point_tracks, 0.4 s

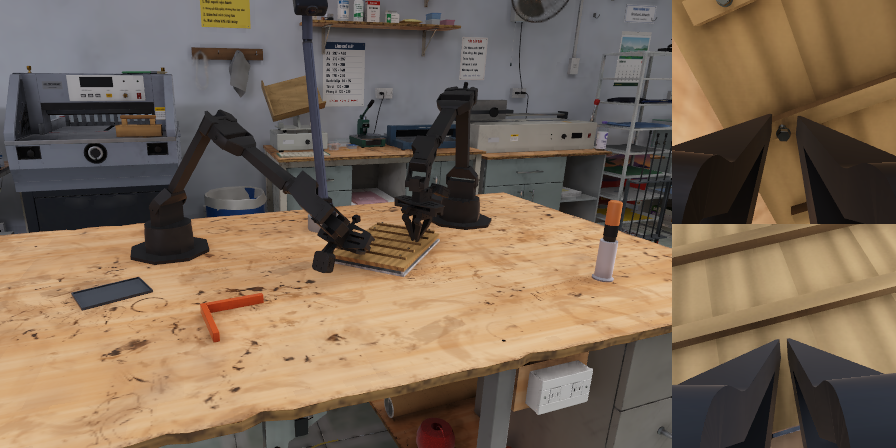R 67 72 1256, 48 48 74, 76 19 -62, 4. L 223 36 1349, 0 96 29, -61 -23 76, 12. Camera 1230, 1 -96 -29
0: (339.1, 229.0, 1.168)
1: (357.4, 249.7, 1.264)
2: (364.6, 251.8, 1.249)
10: (417.4, 193.9, 1.314)
11: (410.8, 234.5, 1.361)
12: (419.4, 237.5, 1.337)

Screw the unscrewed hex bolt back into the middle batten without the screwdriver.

0: (339.1, 229.0, 1.168)
1: (357.4, 249.7, 1.263)
2: (364.6, 251.8, 1.249)
10: (417.5, 193.9, 1.313)
11: (412.7, 235.0, 1.357)
12: (417.5, 237.0, 1.340)
